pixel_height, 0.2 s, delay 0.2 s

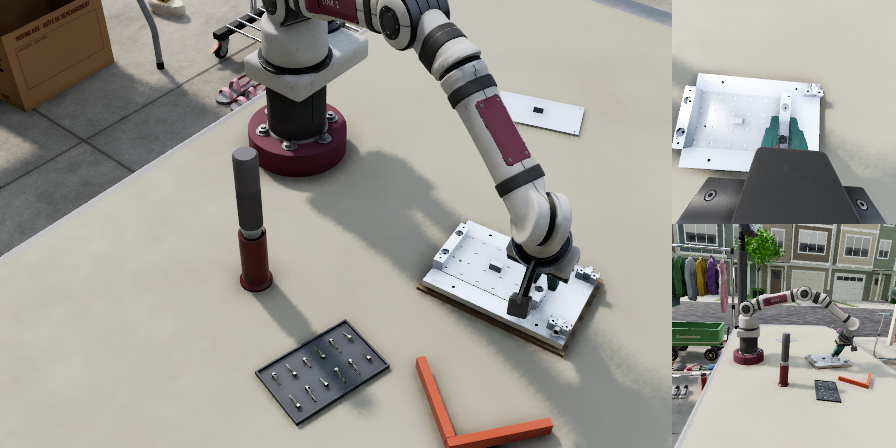R 297 778 709, 28 86 42, 84 0 -55, 14. Camera 821, 1 69 72, 100 -1 0

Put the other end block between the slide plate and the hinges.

R544280042500500500487
